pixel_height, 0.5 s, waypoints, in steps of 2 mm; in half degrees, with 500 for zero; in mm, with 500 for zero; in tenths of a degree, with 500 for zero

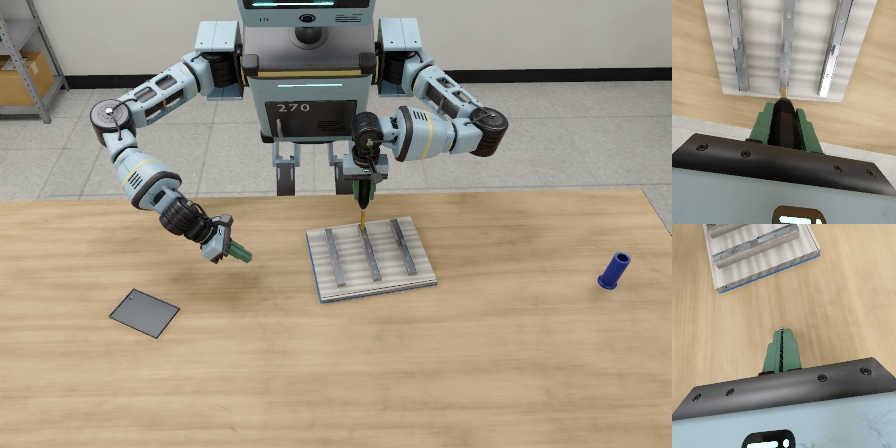R -228 1033 853, 66 75 3, 6 -2 -100, 2. L 78 944 993, 1 100 2, -100 1 -3, 29. Base. Camera 1871, 0 73 68, 100 0 0

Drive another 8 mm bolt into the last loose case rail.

R253256416502504497499 L363195462500500500471 B500500500
